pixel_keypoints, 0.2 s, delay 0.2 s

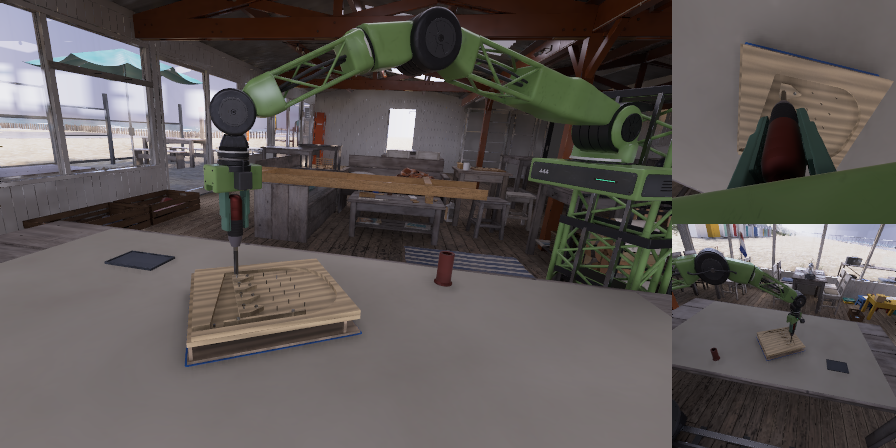R -220 11 727, -5 97 26, 67 -16 73, 32. Base. Camera 379, 5 -96 -26

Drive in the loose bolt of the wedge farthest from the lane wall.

R398428503396511519404509487
